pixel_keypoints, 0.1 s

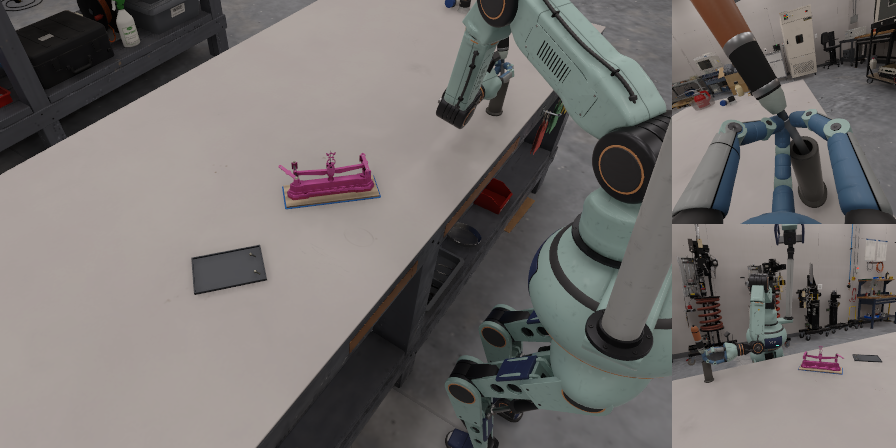R 443 -426 1363, 60 -59 54, 58 79 20, 4, tips 0 -8 143, 13 7 145, -7 2 143. Base. Camera 836, -1 -69 -73

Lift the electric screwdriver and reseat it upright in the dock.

R643293499659254497667274500t503513492i462477459m523505489 B500500500
